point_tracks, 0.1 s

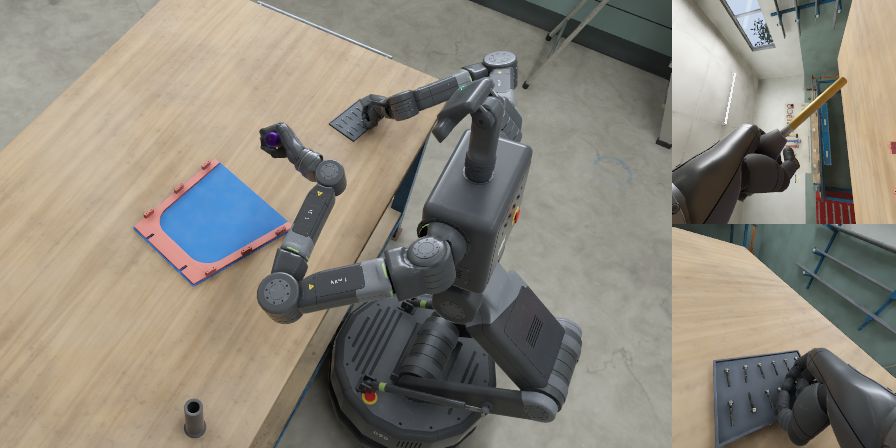R 84 -300 2265, -36 56 75, -14 -82 55, 0, tips 19 39 104, 19 53 105, 7 44 63, -10 41 57, -21 41 51. L -196 -195 1839, -96 6 27, 2 99 -15, 0, tips 35 -61 104, 20 -35 71, 5 -34 71, -9 -30 68, -21 -28 67. Base. Camera 1631, 12 -58 -80
0: (379.7, 94.4, 2.175)
1: (363.9, 124.6, 2.259)
2: (362.8, 119.5, 2.270)
3: (0.019, 0.039, 0.104)
4: (0.019, 0.053, 0.105)
5: (0.007, 0.044, 0.063)
6: (-0.010, 0.041, 0.057)
7: (-0.021, 0.041, 0.051)
10: (300.9, 137.8, 1.806)
11: (253.7, 146.2, 1.837)
12: (253.7, 138.2, 1.840)
13: (0.035, -0.061, 0.104)
14: (0.020, -0.035, 0.071)
15: (0.005, -0.034, 0.071)
16: (-0.009, -0.030, 0.068)
17: (-0.021, -0.028, 0.067)
base: (0.000, 0.000, 0.000)

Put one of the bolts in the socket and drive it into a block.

0: (379.7, 95.8, 2.180)
1: (364.0, 125.7, 2.265)
2: (363.0, 120.6, 2.275)
3: (0.017, 0.037, 0.107)
4: (0.018, 0.057, 0.108)
5: (0.007, 0.044, 0.074)
6: (-0.010, 0.040, 0.066)
7: (-0.020, 0.039, 0.060)
10: (300.9, 137.3, 1.806)
11: (253.8, 146.0, 1.837)
12: (253.8, 138.0, 1.840)
13: (0.034, -0.064, 0.103)
14: (0.020, -0.044, 0.058)
15: (0.005, -0.044, 0.054)
16: (-0.011, -0.042, 0.047)
17: (-0.022, -0.039, 0.047)
